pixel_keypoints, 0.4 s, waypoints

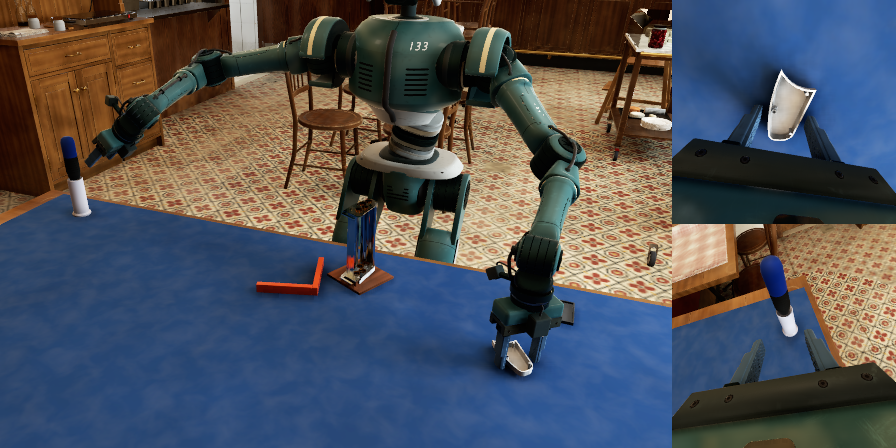R -598 -168 1427, -71 43 56, 41 -39 82, 56. L 324 238 1005, -2 90 44, 96 -10 25, 60. Base. Camera 670, 1 -90 -44

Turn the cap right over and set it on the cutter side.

L691616502 B500500500
